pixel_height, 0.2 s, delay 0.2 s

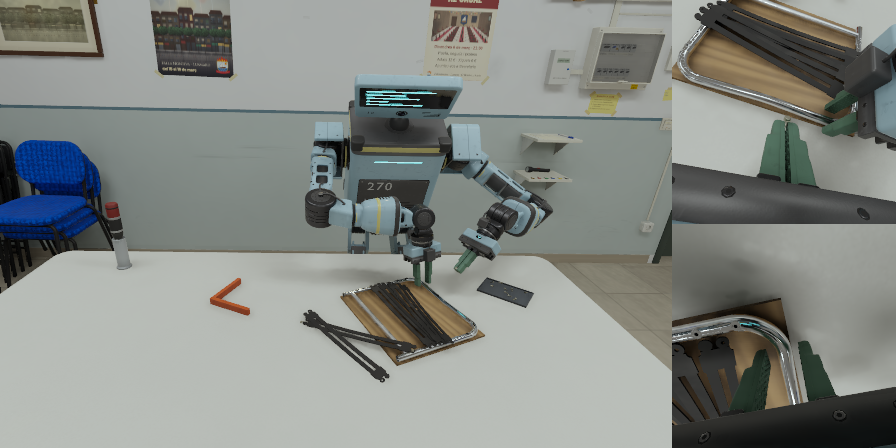R 289 628 1063, 9 98 -15, 90 -2 44, 30. L 385 561 1027, -64 67 -37, -51 -2 86, 2. Base. Camera 654, 1 38 92, 100 -2 0

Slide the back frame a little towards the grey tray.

R416269064503501502513 L458267093500500500498 B500500500
